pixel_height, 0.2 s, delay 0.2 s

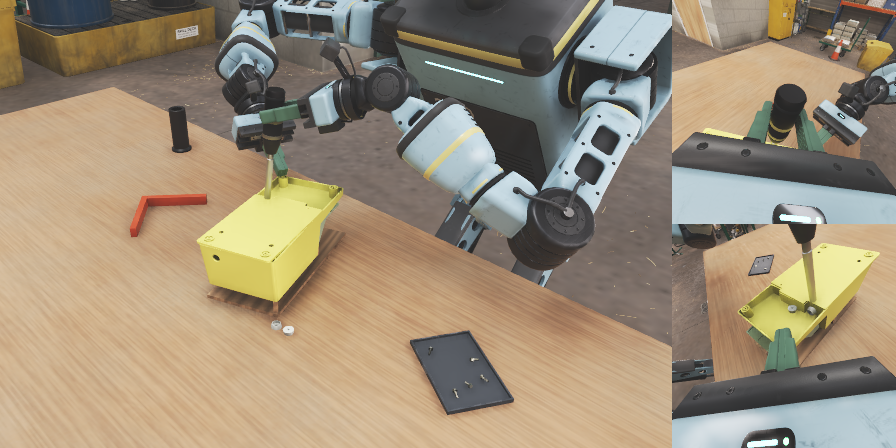R -102 529 1105, 38 48 -79, -90 -1 -44, 0. L -102 389 1022, -91 29 29, 33 8 94, 33. Base. Camera 656, 0 51 86, 100 0 0

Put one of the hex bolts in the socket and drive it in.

R280174112505500501500 L273114264499501498490 B500500500
